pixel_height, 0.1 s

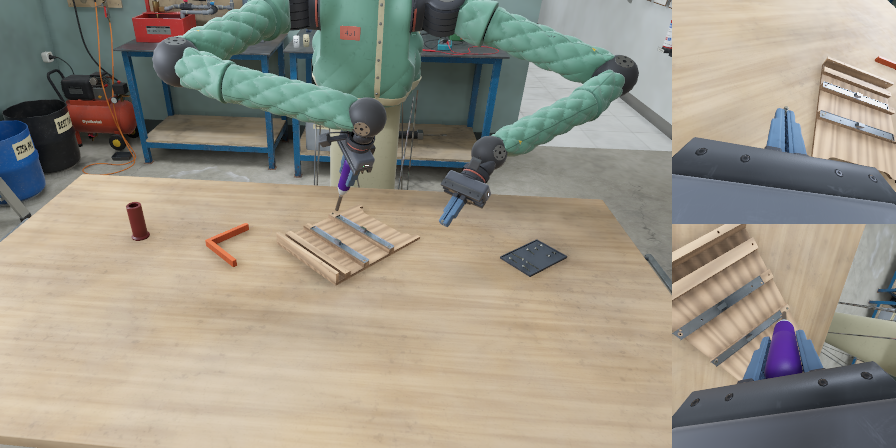R 31 574 1165, -19 89 40, -37 -45 81, 34. L 273 643 1057, -56 62 -55, -73 -5 68, 2. Base. Camera 760, 0 53 85, 100 0 0

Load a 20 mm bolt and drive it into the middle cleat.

R355170211500502493466 L440218120492505500498
